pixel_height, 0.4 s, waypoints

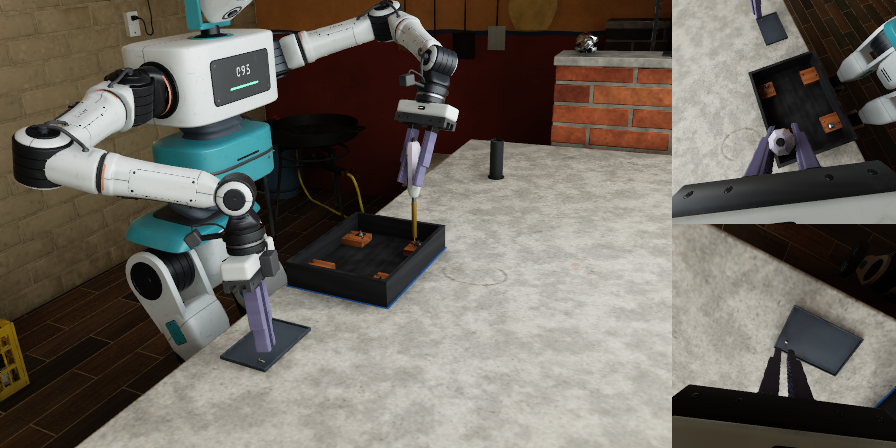R -152 592 950, 9 99 -9, 22 7 97, 11. L 136 452 1351, -29 90 -32, -75 0 67, 28. Base. Camera 637, -2 38 93, 100 5 0

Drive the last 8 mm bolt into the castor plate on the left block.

R264340045 L409180182500500500472 B500500500
